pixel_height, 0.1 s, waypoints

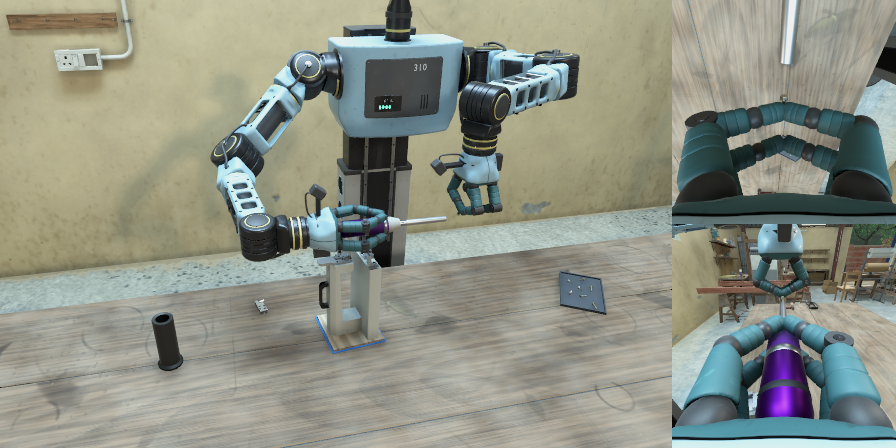R 78 440 841, 98 -1 20, 20 0 -98, 0, tips 19 -6 130, 19 6 131, -19 12 131, -19 -13 131. L 260 444 884, 1 100 0, -28 0 96, 0, tips 19 4 108, 19 -5 108, -19 -6 109, -19 6 109. Base. Camera 709, 0 46 89, 100 0 0

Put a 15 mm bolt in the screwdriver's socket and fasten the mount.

R378224270t499507496i500484492m500485494r500516493 L466216266499506501500t500498499i500503498m500505497r500495497 B500500500
